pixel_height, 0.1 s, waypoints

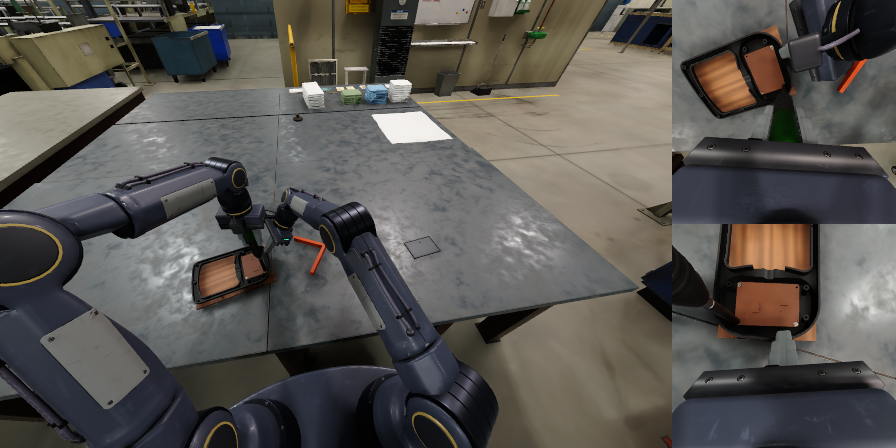R -244 641 493, -52 83 -22, -50 -8 87, 0. L -241 501 414, 1 100 -1, 100 -1 2, 30. Base. Head -9 46. Camera 685, 0 72 69, 100 0 0

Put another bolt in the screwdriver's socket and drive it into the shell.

R267249041500500500500 L252240182500499499470 B500499500 E503500
